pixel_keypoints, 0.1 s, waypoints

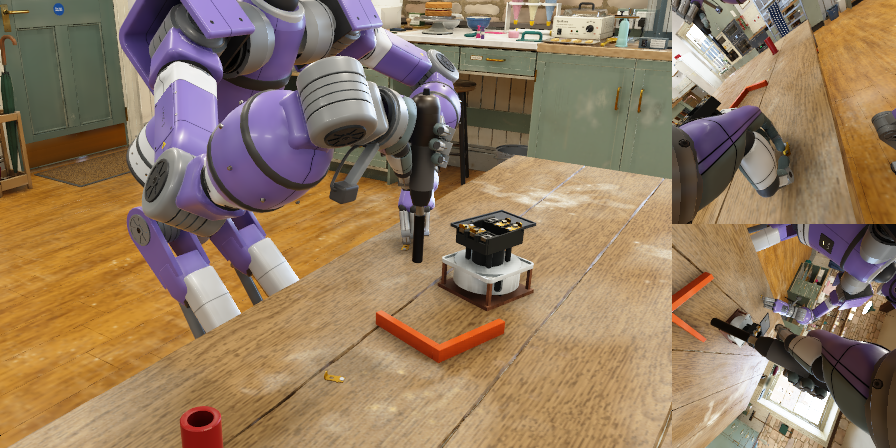R 153 -73 803, 92 27 28, -22 -23 95, 0, tips 64 97 79, 21 34 79, 6 30 68, -11 29 66. L 138 37 1278, -1 95 30, 19 -29 94, 2, tips 17 -35 106, 18 -59 108, 7 -44 74, -10 -40 66. Base. Camera 1254, 0 -93 -36

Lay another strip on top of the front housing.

R536361500629408500623404500t500499501i500500497m500502497r500502495 L573442503571531500571535505t500499500i500500500m500500500r500500499 B500500500
